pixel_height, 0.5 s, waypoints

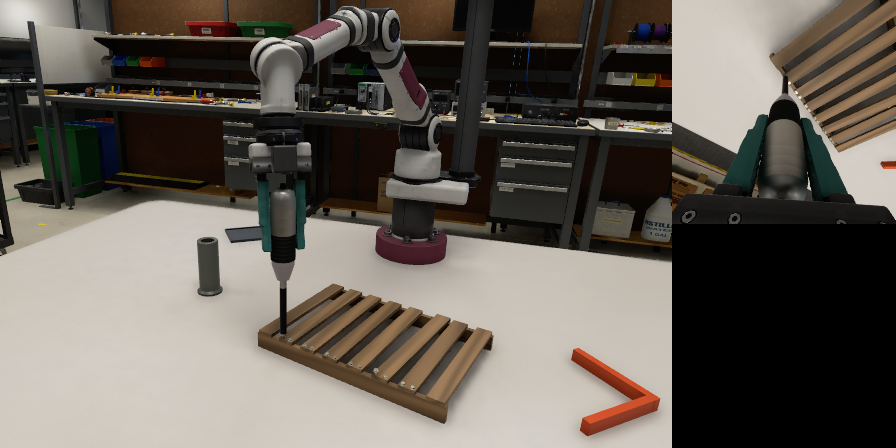R -67 241 653, 6 98 -18, 96 0 28, 36. Camera 428, 1 31 95, 100 -3 0

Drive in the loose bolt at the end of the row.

R283245180500500500490
